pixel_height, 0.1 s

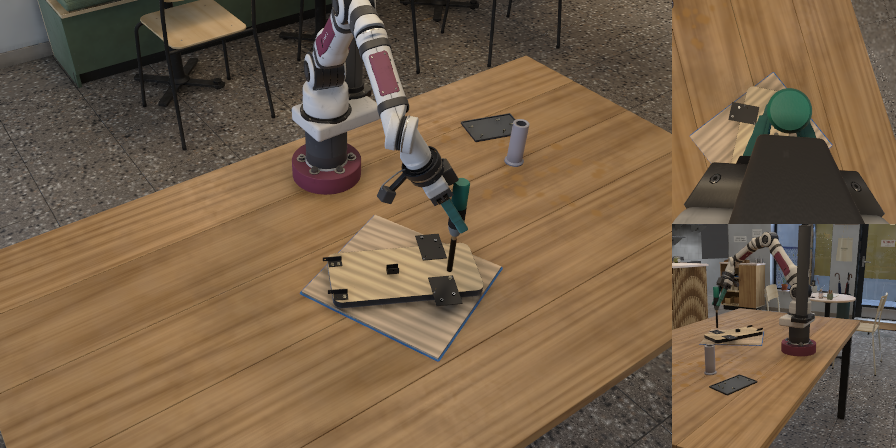R 223 854 1001, 49 87 11, 23 0 -97, 30. Camera 1045, 0 65 76, 100 0 0

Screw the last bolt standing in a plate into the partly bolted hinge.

R459220186500500499471
